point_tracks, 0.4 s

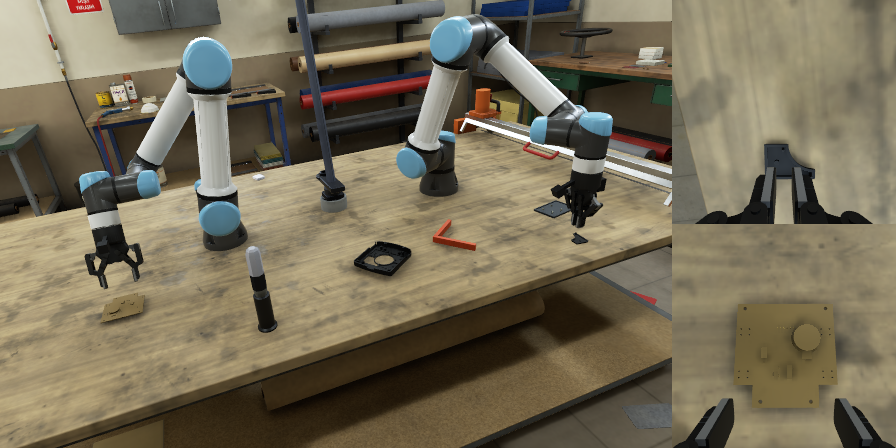R -599 153 1202, 20 98 9, -94 22 -24, 73. L 698 -16 1248, 9 89 45, -22 -43 88, 12. Camera 684, -9 -89 -45
0: (108.3, 236.1, 1.191)
1: (136.8, 274.0, 1.213)
2: (101.0, 282.4, 1.190)
10: (584.6, 178.4, 1.194)
11: (573.6, 215.1, 1.262)
12: (581.5, 219.7, 1.234)

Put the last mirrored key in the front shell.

0: (108.2, 236.1, 1.191)
1: (136.7, 274.0, 1.213)
2: (101.0, 282.4, 1.190)
10: (584.5, 180.3, 1.197)
11: (573.6, 216.8, 1.265)
12: (581.4, 221.4, 1.237)
